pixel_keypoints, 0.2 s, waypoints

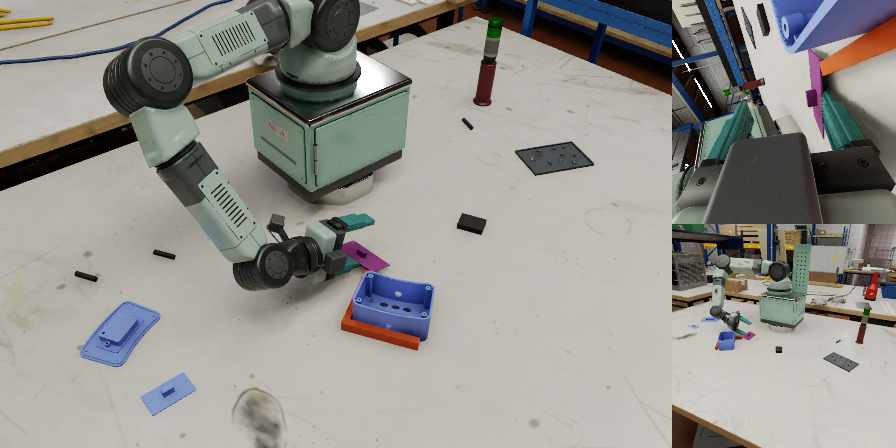R 42 31 1138, 70 -17 69, -23 87 44, 77. Camera 816, 0 -76 -65

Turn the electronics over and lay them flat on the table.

R469549498526492493512563497
